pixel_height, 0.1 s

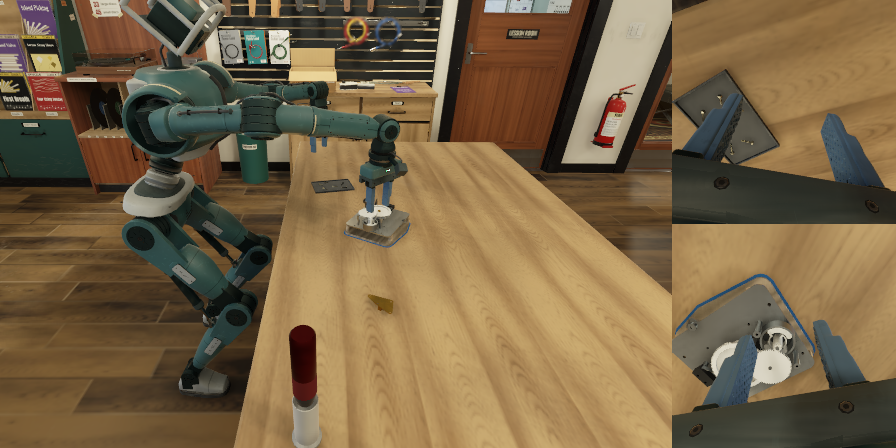R 120 475 933, -1 100 0, -76 0 -65, 50. L -60 481 1434, 0 100 0, 49 0 87, 69. Base. Camera 605, 1 50 87, 100 -1 0

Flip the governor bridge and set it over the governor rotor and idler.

R377203130 L318145123 B500465500
